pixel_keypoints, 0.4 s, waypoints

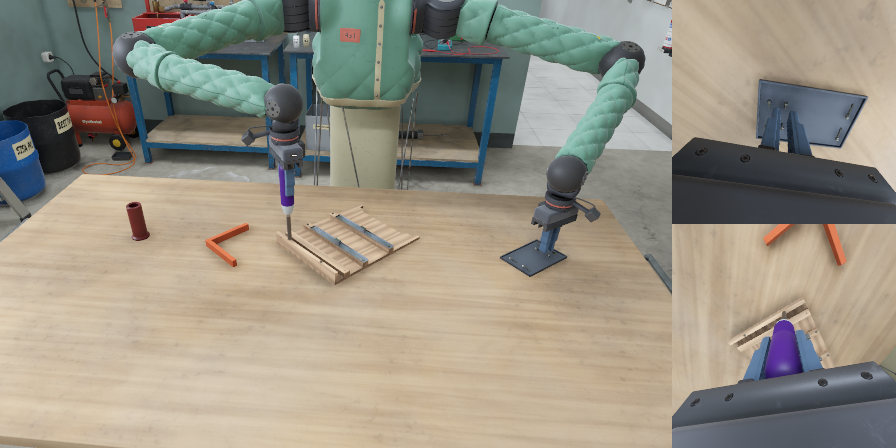R -120 -90 1224, -2 85 52, -41 -48 78, 33. L 548 58 1299, 0 85 53, -87 25 -41, 11. Base. Camera 760, 0 -85 -53

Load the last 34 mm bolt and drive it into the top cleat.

R448378502452449513449444492 L719472500 B500500500
